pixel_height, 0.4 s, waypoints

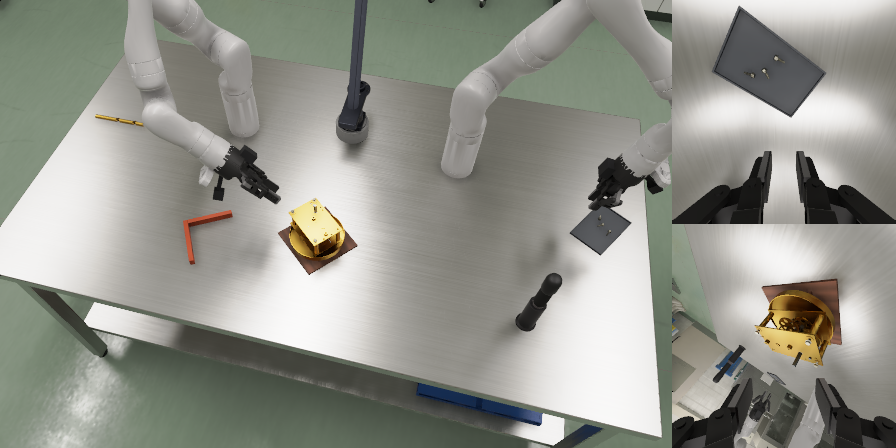R -169 1056 804, 75 63 -21, -16 48 86, 60. L 639 1095 803, -23 97 2, -24 -3 -97, 24. Camera 1235, -1 83 56, 100 1 0

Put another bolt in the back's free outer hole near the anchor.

R271190179 L617209073504446482500
